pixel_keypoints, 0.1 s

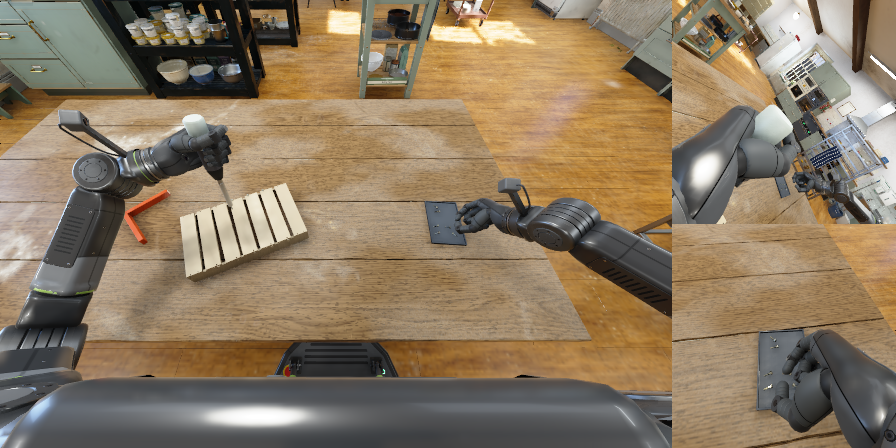R 312 0 591, -54 39 75, 43 -64 64, 2, tips 18 34 106, 18 60 108, 7 44 74, -10 40 66, -21 39 59. L -195 -146 414, 97 17 -18, -24 82 -53, 0, tips 35 -63 103, 20 -36 71, 5 -34 71, -9 -30 66, -22 -29 65. Base. Head 0 53. Camera 1322, 0 -53 -85

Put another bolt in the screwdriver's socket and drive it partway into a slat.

R666468493619506506622495511t500500500i500500500m500500500r500500500l500500500 L320372537369388537374377533t499498499i501490484m500490485r498486488l499488482
